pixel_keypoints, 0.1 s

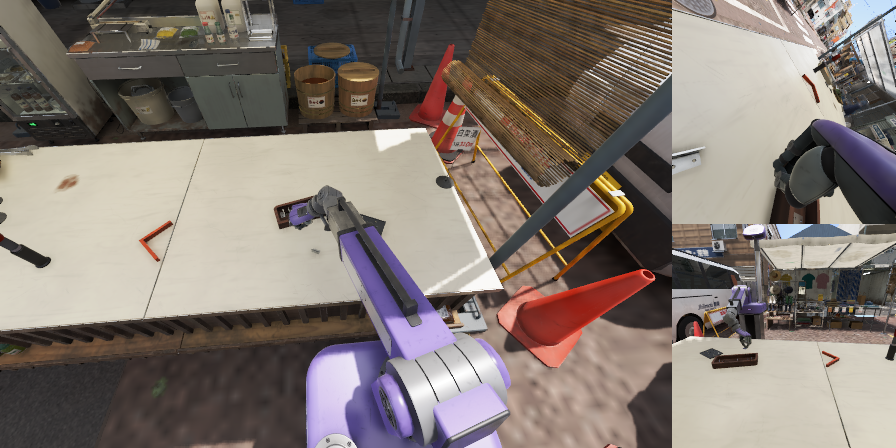R -136 9 1023, -4 33 94, -99 12 -9, 0, tips 16 44 117, 22 54 121, 6 53 119, -8 30 74, -17 31 66. Base. Head -5 54. Camera 1653, 0 -59 -81

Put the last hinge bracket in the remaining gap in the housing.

R466485499470504496462509489t499488505i501508502m500509504r499501503l500501502 B500500500
